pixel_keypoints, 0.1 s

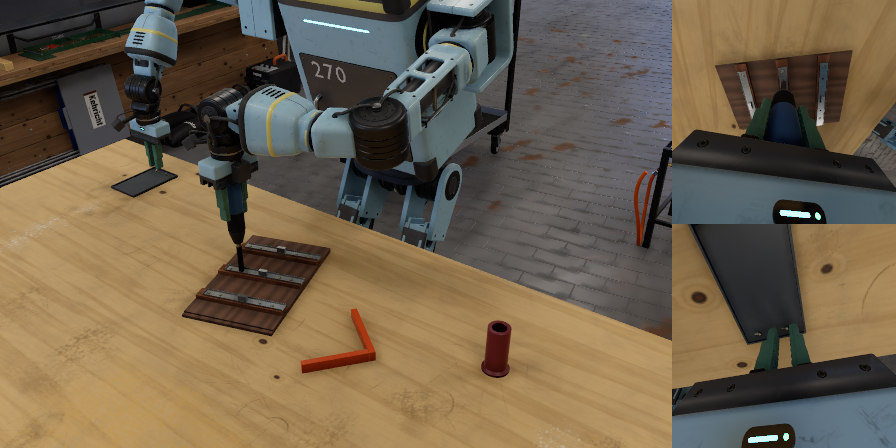R -488 -166 1934, 3 87 50, -78 -29 55, 16. L -203 -27 1413, 3 87 50, 63 -40 66, 35. Base. Camera 836, -3 -87 -50

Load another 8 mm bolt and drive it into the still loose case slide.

R313345500 L391398501402477493394483509
